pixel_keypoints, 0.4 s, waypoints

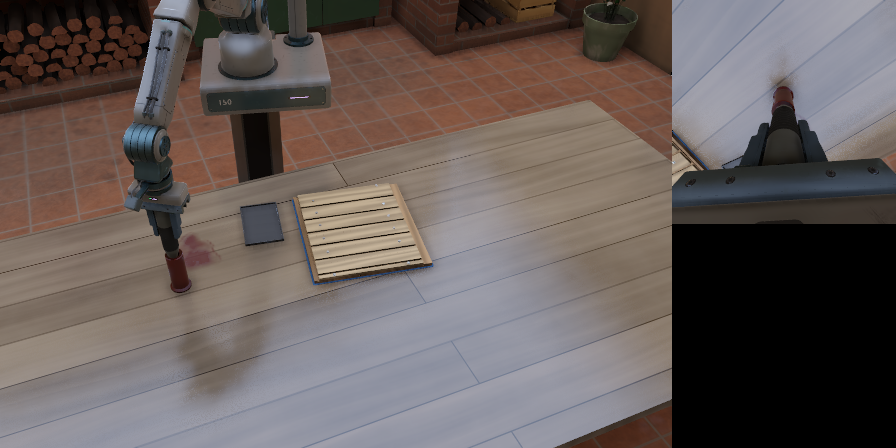R -359 14 1381, 0 75 67, -98 -12 14, 34. Base. Camera 1097, 0 -75 -66

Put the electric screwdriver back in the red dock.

R322444503342511503323508502 B500500500
